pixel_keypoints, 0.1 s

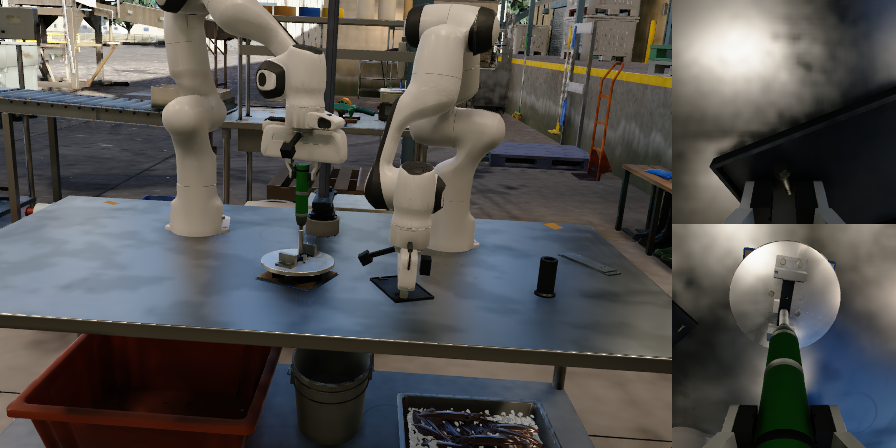R -77 -115 1528, -5 97 25, -94 -13 30, 30. L 152 148 1483, -8 96 27, 9 -26 96, 13. Camera 1309, 4 -96 -27

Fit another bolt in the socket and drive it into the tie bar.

R468347500470426503462424497 L572521500566594498566601502
